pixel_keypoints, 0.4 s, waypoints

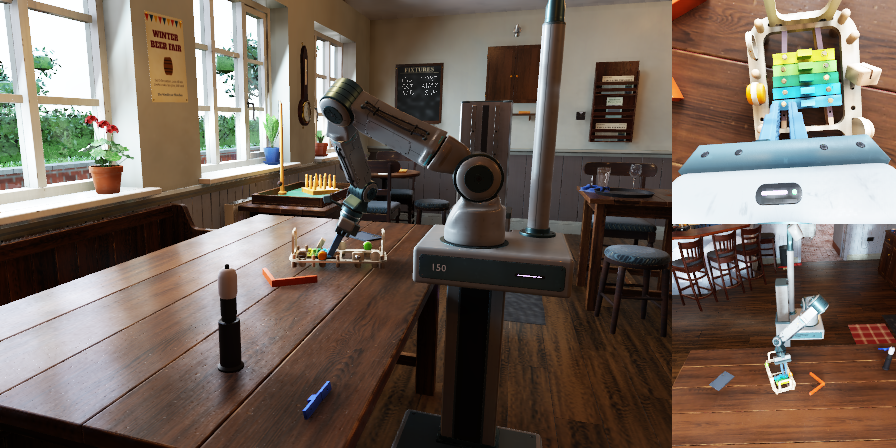R -13 86 1617, -44 87 19, 5 -19 98, 11. Base. Camera 444, 0 -98 -19

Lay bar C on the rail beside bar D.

R511474480494526480494522481 B500500500
